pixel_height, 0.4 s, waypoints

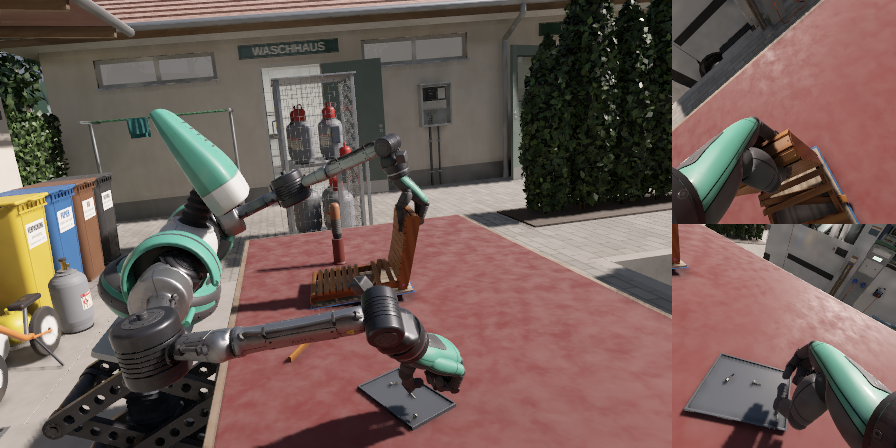R 105 439 669, -12 95 29, 92 0 38, 0, tips 18 36 107, 18 58 108, 6 44 74, -10 40 66, -22 40 59. L 157 298 1163, -35 93 -11, -93 -36 -9, 1, tips 10 -35 123, 20 -53 123, 2 -49 122, -13 -54 120, -27 -72 109. Base. Camera 481, -2 22 97, 100 9 0

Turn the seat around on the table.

R424386043500500500499t500500500i500500501m500500500r500500499l500500500 L406228183500500498499t503461479i500511496m503510494r501501500l500500500 B500500500
